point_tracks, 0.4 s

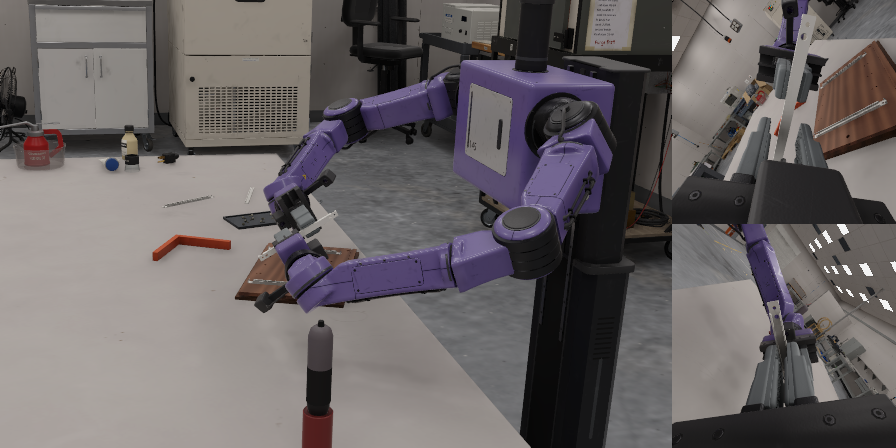R -49 4 1667, 25 29 -92, -45 -81 -38, 9. L -86 37 1642, -26 -29 92, 45 81 38, 29. Base. Camera 667, 4 -96 -29
0: (293.9, 207.0, 1.778)
1: (311.6, 231.8, 1.673)
2: (304.2, 218.9, 1.662)
10: (301.7, 265.6, 1.532)
11: (293.3, 254.4, 1.652)
12: (280.4, 232.3, 1.633)
base: (0.000, 0.000, 0.000)

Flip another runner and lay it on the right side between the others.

0: (293.5, 206.0, 1.783)
1: (309.9, 229.6, 1.677)
2: (304.8, 220.8, 1.669)
10: (308.5, 273.2, 1.492)
11: (300.5, 264.2, 1.614)
12: (285.0, 237.7, 1.593)
